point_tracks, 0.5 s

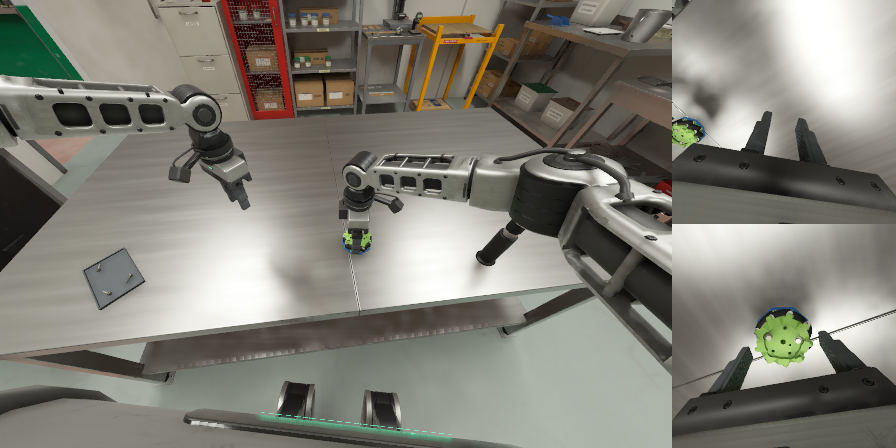R 52 28 606, 1 64 77, -3 77 -64, 92. L -230 -57 531, 1 64 77, -79 -47 40, 34. Base. Head 5 50. Camera 520, 0 -64 -77
0: (357.4, 201.7, 0.514)
1: (353.8, 217.8, 0.642)
2: (354.7, 250.9, 0.570)
10: (217.1, 154.7, 0.439)
11: (230.9, 194.2, 0.542)
12: (245.0, 204.0, 0.520)
base: (0.000, 0.000, 0.000)
head: (0.088, 0.874)

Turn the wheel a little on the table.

0: (357.5, 201.5, 0.515)
1: (354.0, 219.6, 0.638)
2: (354.6, 248.3, 0.575)
